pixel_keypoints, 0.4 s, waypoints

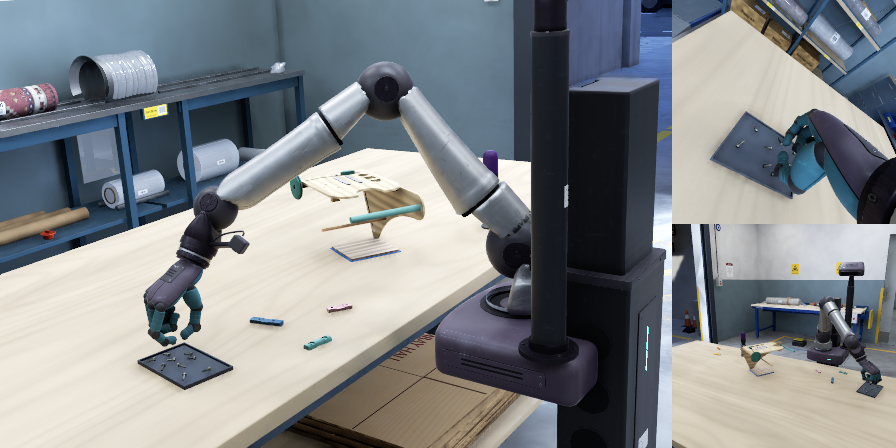R -265 200 1436, 7 96 29, -74 24 -62, 2, tips 18 35 106, 19 59 108, 7 43 74, -10 40 66, -21 39 60. Base. Camera 622, -6 -96 -28

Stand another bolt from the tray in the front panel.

R334591500346688499338694501t500500500i500500500m500500499r500500500l500501499 B500500500
